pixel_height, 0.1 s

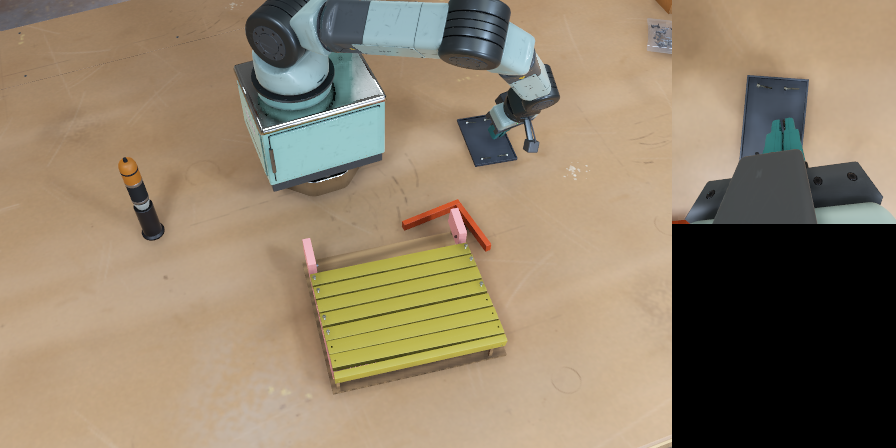R 302 1188 1188, -19 90 40, 90 0 43, 6. Camera 1219, -4 78 62, 100 5 0

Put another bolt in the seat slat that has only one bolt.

R496129032500528500497
